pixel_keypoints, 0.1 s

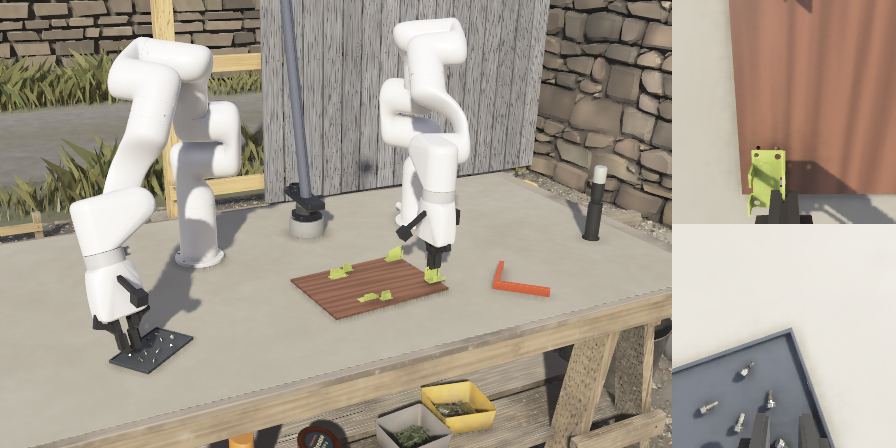R -406 223 1406, 24 96 12, -69 26 -67, 16. L 234 82 1713, -1 93 36, -50 -32 81, 0. Camera 765, 1 -93 -36

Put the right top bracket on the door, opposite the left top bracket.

R276581500 L600483502
